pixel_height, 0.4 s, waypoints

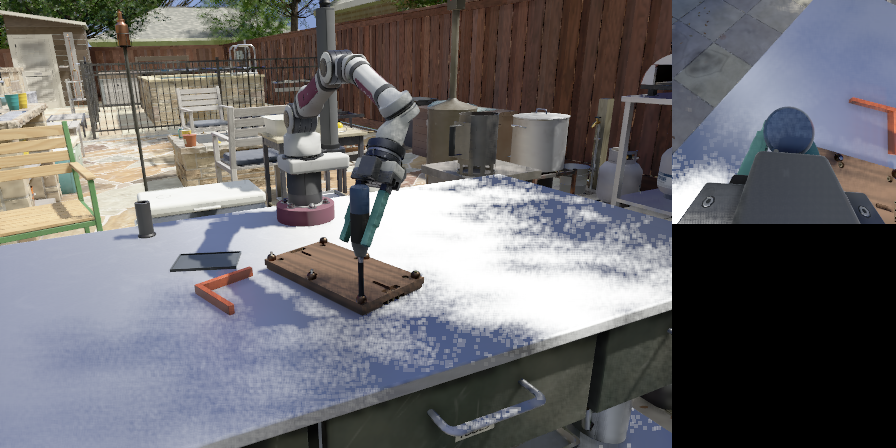R 26 290 810, -35 82 -46, -80 0 61, 34. Camera 444, -1 31 95, 100 3 0

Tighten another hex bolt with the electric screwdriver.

R355238150500500500466
